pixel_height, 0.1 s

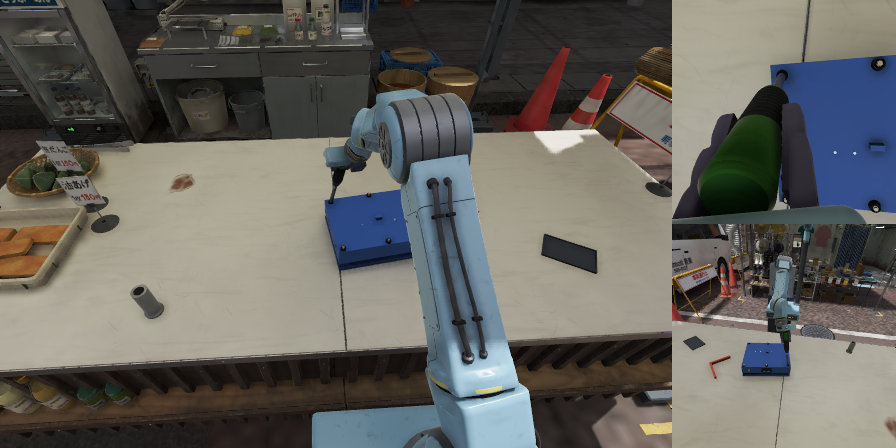R 28 529 736, -27 83 48, 94 11 33, 30. Base. Camera 778, 0 72 70, 100 0 0

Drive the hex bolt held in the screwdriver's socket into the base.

R345164250500500500470 B500500500
